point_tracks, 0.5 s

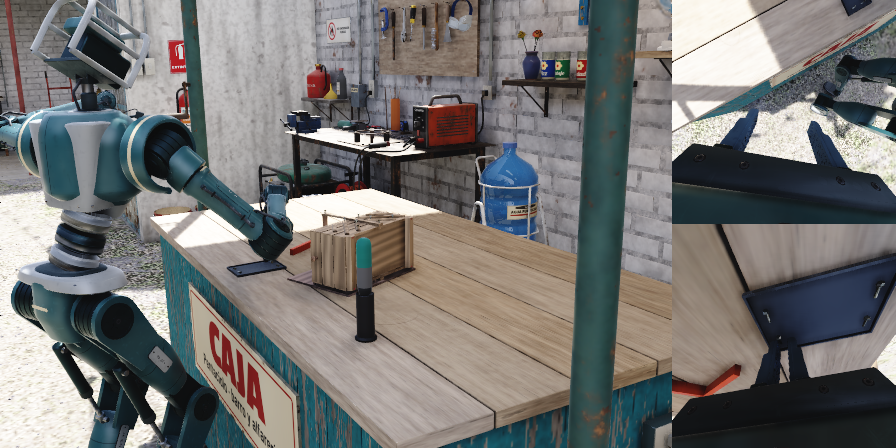R -195 95 2042, -14 83 54, -89 13 -44, 12. L -646 -189 2212, 36 92 14, -26 24 -93, 69. Base. Camera 599, -3 -97 -24
0: (272.2, 221.5, 1.977)
1: (273.4, 254.6, 2.049)
2: (263.2, 256.3, 2.035)
10: (116.2, 127.8, 2.196)
11: (123.7, 165.7, 2.170)
12: (138.8, 161.2, 2.254)
base: (0.000, 0.000, 0.000)

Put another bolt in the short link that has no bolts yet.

0: (270.0, 216.3, 1.969)
1: (274.0, 249.5, 2.042)
2: (263.2, 250.8, 2.032)
